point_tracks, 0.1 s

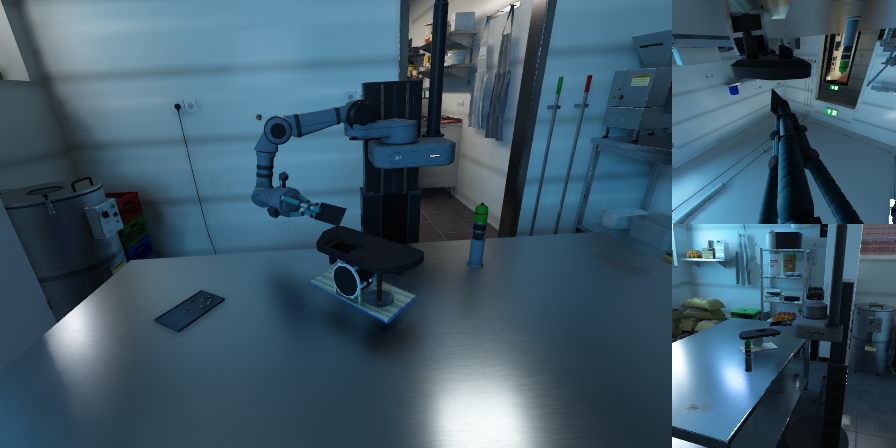R -49 -38 977, 72 23 -65, 56 37 74, 8. Base. Camera 512, -5 -93 -37
0: (293.6, 203.0, 1.056)
1: (316.1, 208.6, 0.967)
2: (321.5, 212.2, 0.988)
base: (0.000, 0.000, 0.000)

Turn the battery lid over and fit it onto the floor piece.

0: (293.5, 202.6, 1.055)
1: (316.5, 209.4, 0.969)
2: (321.0, 210.3, 0.984)
